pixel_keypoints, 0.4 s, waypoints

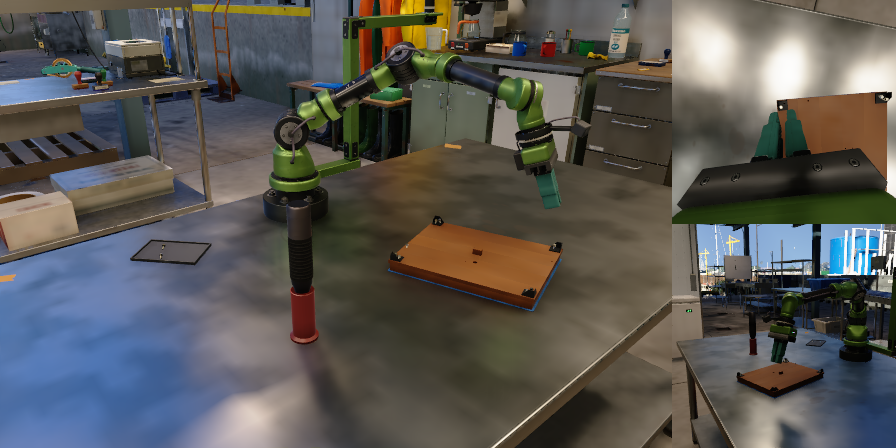R 435 -48 1076, 33 92 22, -46 36 -81, 11. Camera 534, -2 -91 -40

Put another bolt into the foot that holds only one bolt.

R683318397687412414685419411
